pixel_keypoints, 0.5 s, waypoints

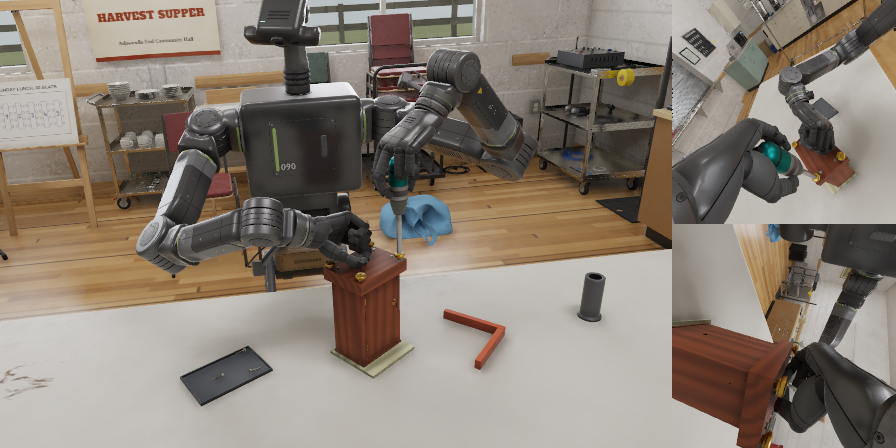R 65 70 980, 85 52 -6, 29 -39 87, 0, tips 17 37 106, 18 57 108, 6 43 74, -10 40 66, -21 39 59. L 110 -65 939, 1 92 38, 82 -23 53, 37, tips 15 -20 124, 24 -72 126, 7 -73 126, -10 -41 62, -22 -40 56. Base. Camera 654, -5 -92 -40

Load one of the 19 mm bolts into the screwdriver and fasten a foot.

R479508502533562503535555503t503500500i500500500m500500500l500500500 L565343503575439501550450496t500501500i500498499m499499500r500500504l501501504 B500500500
